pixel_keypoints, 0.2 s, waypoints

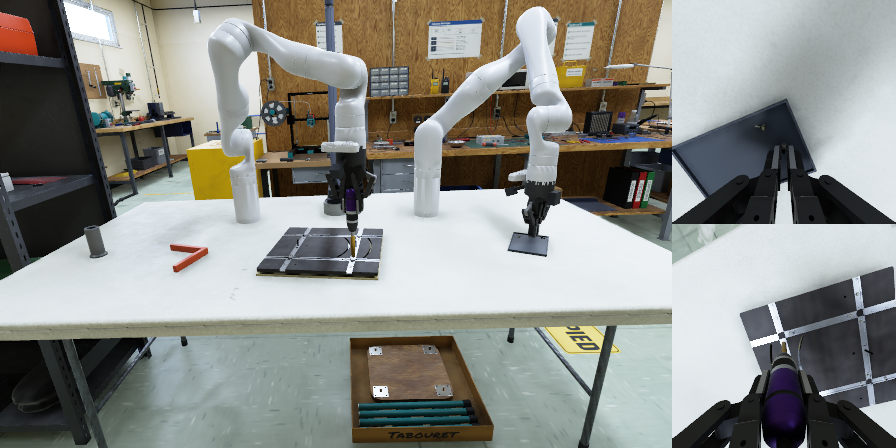R 41 -52 942, 4 94 33, -90 -11 42, 31. L 582 13 1091, 5 94 33, 80 -23 56, 6. Camera 430, -4 -94 -33

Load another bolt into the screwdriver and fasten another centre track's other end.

R514397500522468502508467498 L701448502698504504692509499
